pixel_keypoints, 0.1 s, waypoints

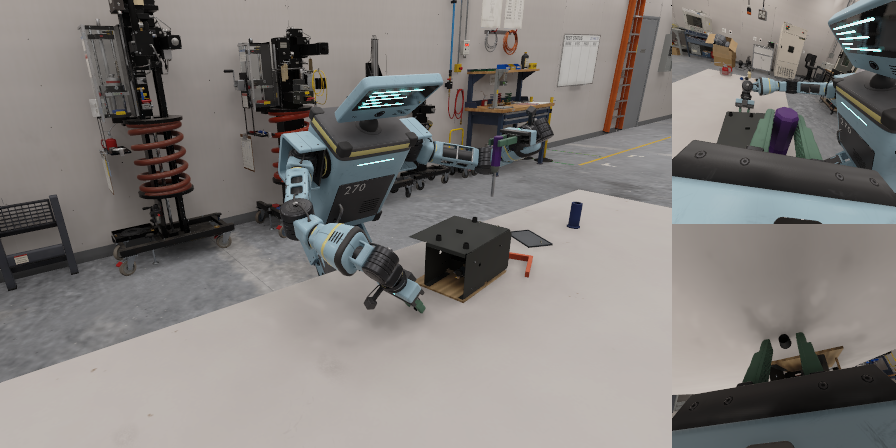R 214 220 1122, 52 59 62, -61 -26 75, 34. L 526 -267 1351, -88 27 -40, -47 -29 83, 27. Base. Camera 624, -4 -94 -35

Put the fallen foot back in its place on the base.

R559588501 L684366499656376492661378508 B500500500
